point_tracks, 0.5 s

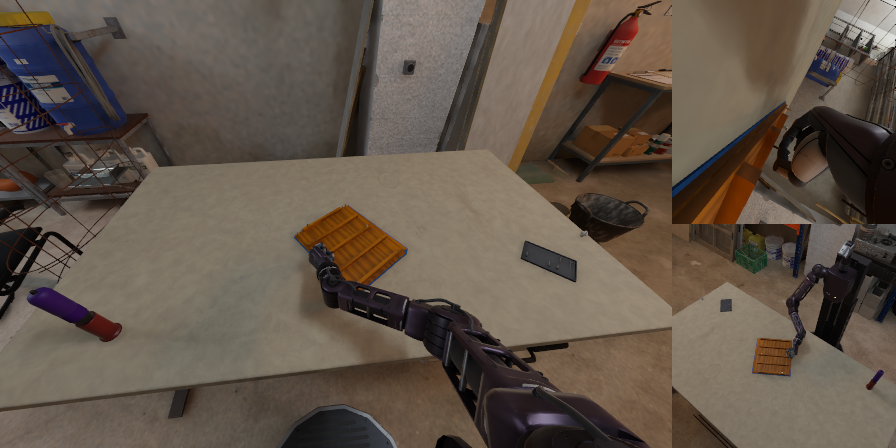R -29 85 751, 37 -38 85, -92 -27 28, 0, tips 15 34 90, 16 44 92, 6 37 56, -8 35 50, -18 34 45. Base. Head -5 45. Camera 631, 0 -70 -71
0: (309.2, 269.2, 0.649)
1: (329.0, 250.0, 0.749)
2: (323.4, 248.2, 0.754)
3: (0.015, 0.034, 0.090)
4: (0.016, 0.044, 0.092)
5: (0.006, 0.037, 0.056)
6: (-0.008, 0.035, 0.050)
7: (-0.018, 0.034, 0.045)
base: (0.000, 0.000, 0.000)
head: (-0.091, 0.794)

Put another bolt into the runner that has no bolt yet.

0: (309.0, 269.4, 0.650)
1: (329.4, 250.4, 0.748)
2: (322.7, 248.2, 0.755)
3: (0.015, 0.027, 0.090)
4: (0.015, 0.052, 0.092)
5: (0.006, 0.037, 0.060)
6: (-0.008, 0.034, 0.054)
7: (-0.018, 0.033, 0.048)
